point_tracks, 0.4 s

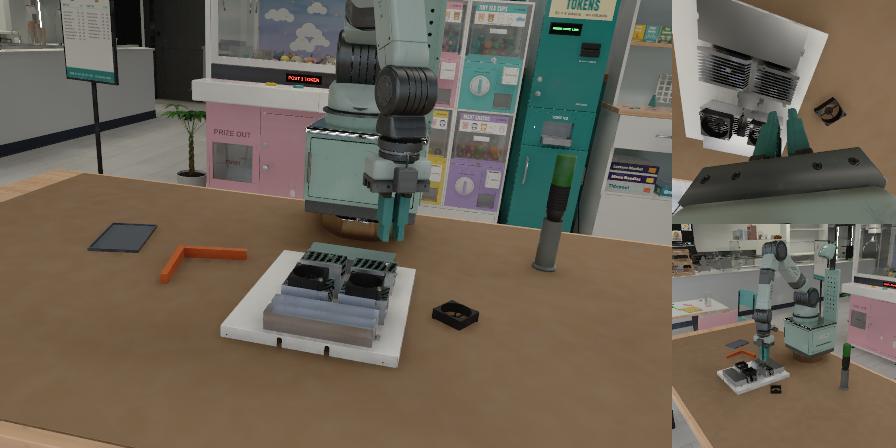R 89 13 882, -7 94 33, 97 -2 26, 14. Camera 428, 7 -94 -33
0: (397.5, 158.3, 0.843)
1: (379.8, 231.1, 0.878)
2: (399.5, 230.6, 0.887)

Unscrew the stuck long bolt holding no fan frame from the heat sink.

0: (397.1, 166.5, 0.847)
1: (380.0, 235.9, 0.895)
2: (398.8, 240.9, 0.879)
